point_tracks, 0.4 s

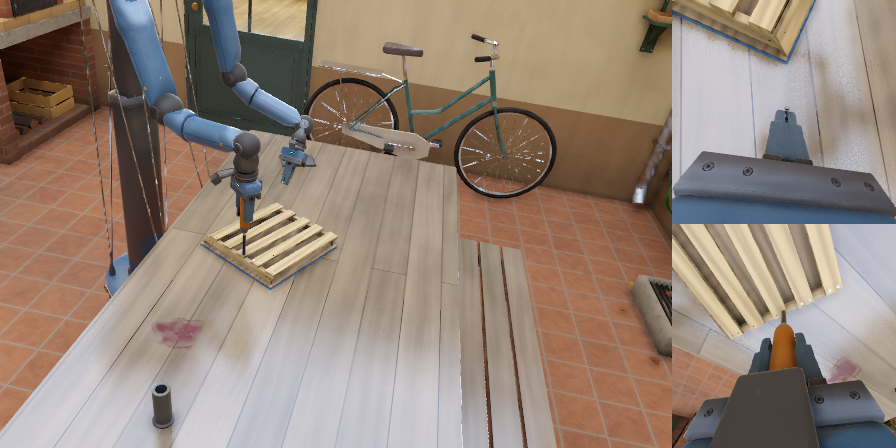R -268 -26 1605, -12 84 53, 59 49 -64, 30. L -192 -163 2072, -33 95 0, -90 -31 29, 2. Base. Camera 1065, 12 -84 -54
0: (244.9, 178.0, 1.541)
1: (239.7, 209.9, 1.622)
2: (247.9, 218.1, 1.589)
10: (294.6, 150.1, 2.073)
11: (281.7, 179.2, 2.075)
12: (286.7, 180.8, 2.069)
base: (0.000, 0.000, 0.000)

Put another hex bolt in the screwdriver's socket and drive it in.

0: (244.9, 176.2, 1.539)
1: (242.2, 210.7, 1.609)
2: (245.7, 214.1, 1.596)
10: (294.7, 150.2, 2.072)
11: (282.0, 179.4, 2.075)
12: (286.7, 180.9, 2.069)
